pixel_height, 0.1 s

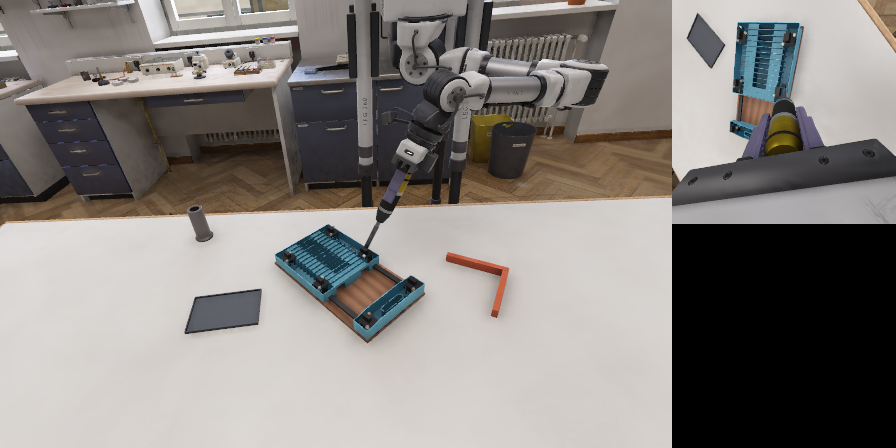R 88 402 656, -44 90 -8, 40 28 87, 34. Base. Camera 573, -5 58 81, 100 8 0

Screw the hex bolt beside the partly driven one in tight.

R392188183501500499490 B500500500
